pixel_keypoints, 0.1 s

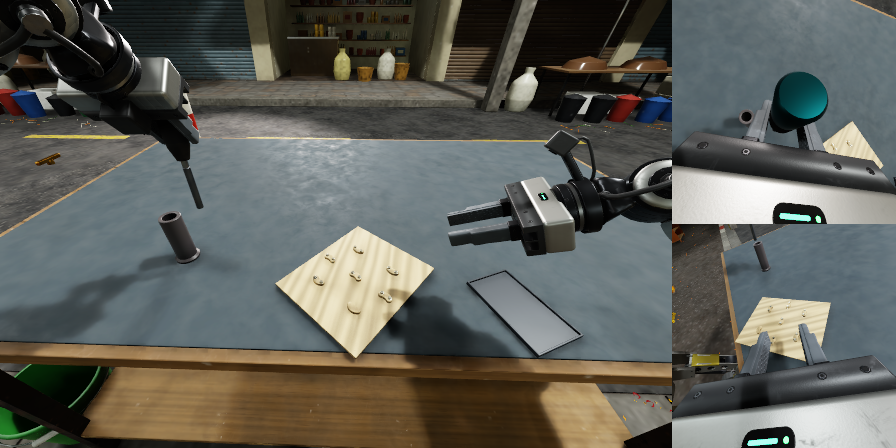R 185 6 387, -85 20 49, 30 -58 76, 41. L -243 -137 388, -4 18 98, 100 -4 5, 34. Base. Camera 387, 0 -80 -61

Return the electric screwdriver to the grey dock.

R719477500621522500618488500 L238261492315352494302352494 B500500500
